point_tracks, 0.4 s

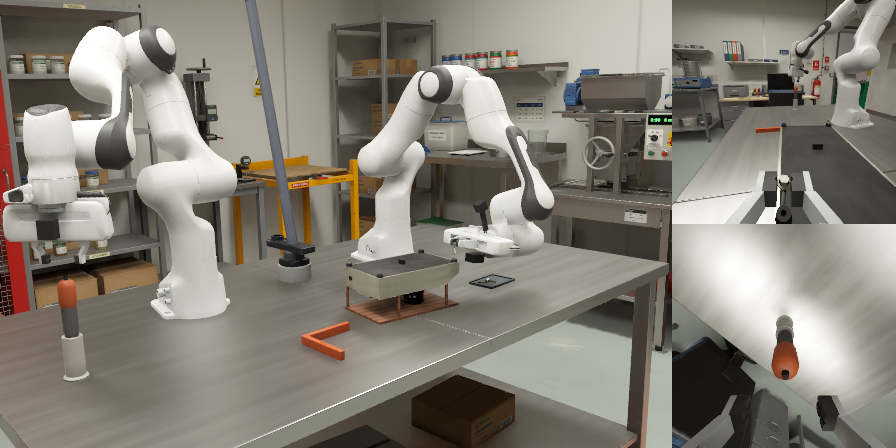R -525 64 1271, 3 98 19, 100 -1 -8, 55. L 308 47 1674, -85 1 -53, -53 -14 84, 11. Camera 1297, -3 -98 -19
0: (54.5, 194.3, 1.248)
1: (42.3, 256.5, 1.274)
2: (80.2, 256.1, 1.268)
10: (491.1, 240.5, 1.738)
11: (452.8, 240.6, 1.687)
12: (461.1, 242.7, 1.661)

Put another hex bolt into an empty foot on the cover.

0: (54.5, 194.3, 1.248)
1: (42.4, 256.4, 1.274)
2: (80.3, 256.0, 1.268)
10: (491.0, 241.2, 1.739)
11: (454.2, 241.9, 1.683)
12: (459.6, 243.3, 1.666)
